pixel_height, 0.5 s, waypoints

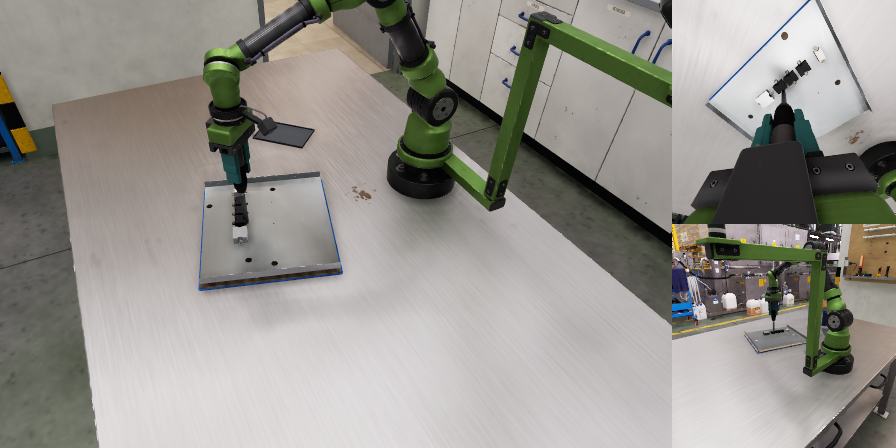R -195 598 815, 0 100 0, 33 0 95, 30. Camera 752, 0 67 74, 100 0 0

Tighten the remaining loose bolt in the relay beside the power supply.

R237169159500500500470
